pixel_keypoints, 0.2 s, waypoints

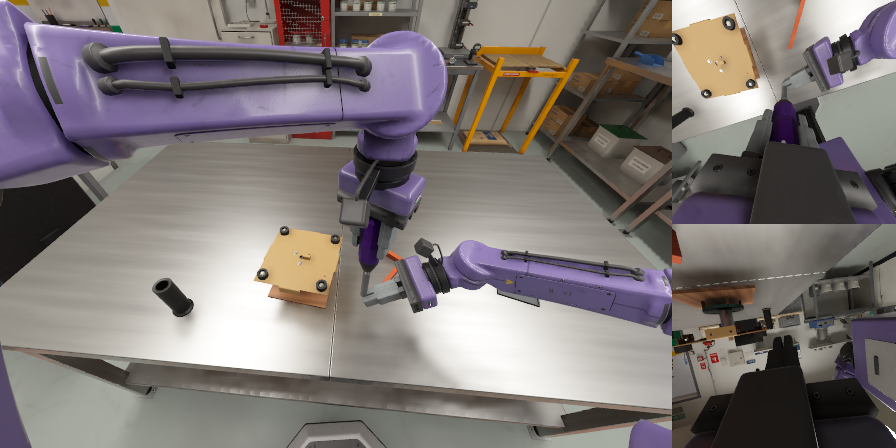R 68 152 502, -92 35 17, 14 71 -69, 3. L 54 27 374, 0 71 71, 82 41 -41, 34. Base. Head -3 45. Camera 581, 0 -71 -71

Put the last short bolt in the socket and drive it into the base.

R589581499531603493533614502 L544427503545538501524514504 B500500500 E499500
